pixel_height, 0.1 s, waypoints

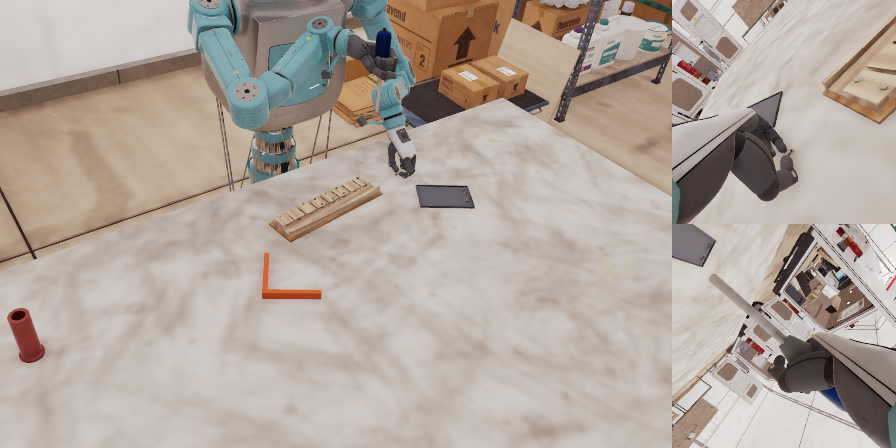R 170 690 1401, 35 2 -94, 94 -1 35, 0, tips 37 63 103, 20 34 73, 5 33 72. L 244 1061 1511, 0 100 0, -62 0 78, 0, tips 17 -35 106, 19 -58 108, 6 -43 74. Base. Camera 1060, 4 64 77, 100 -6 0

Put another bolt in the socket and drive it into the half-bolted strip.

R390070371501501500500t498503499i502512483m501511485 L398175000501501500501t500500501i500501499m500500499 B500500500
